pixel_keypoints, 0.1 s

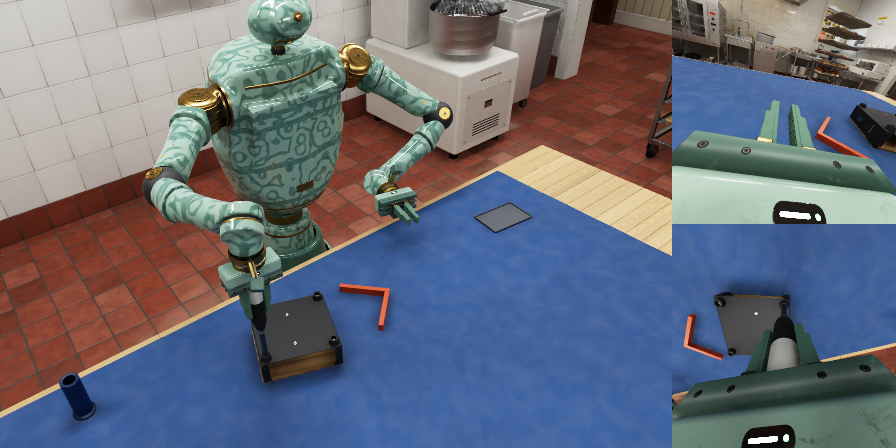R -158 169 1121, 5 81 58, -85 34 -40, 30. L 204 -13 1506, 37 52 -77, -93 25 -27, 15. Base. Camera 1008, -5 -81 -59

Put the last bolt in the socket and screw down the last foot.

R413558502425623497417629507 L554459500568494500580489500
